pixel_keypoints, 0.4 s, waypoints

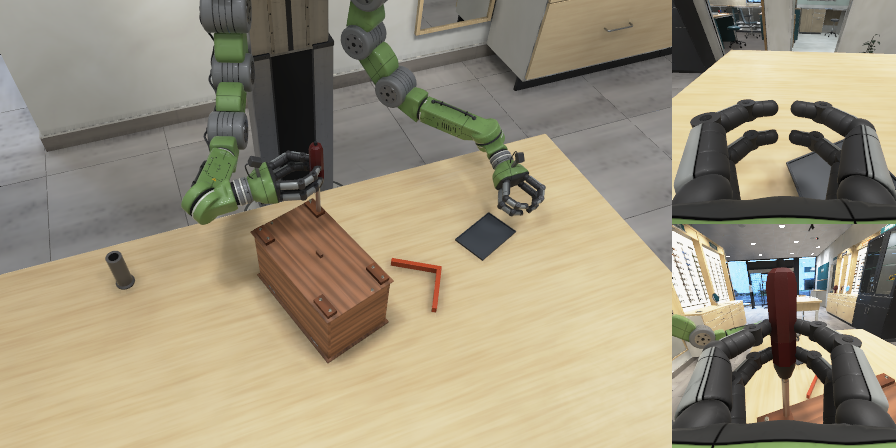R -49 -120 1276, 94 -30 14, 32 74 -60, 18, tips 19 -18 145, 18 16 145, -18 17 145, -18 -18 145. L 510 -34 1514, 33 86 -39, -94 26 -22, 12, tips 18 14 131, 18 -14 130, -18 -14 130, -18 14 130. Base. Camera 1988, 0 -65 -76

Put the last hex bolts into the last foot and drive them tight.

R426443503476415500479426507t500522489i499467482m499467482r499534482 L670424500t500500500i500500500m500500500r500500500 B500500500
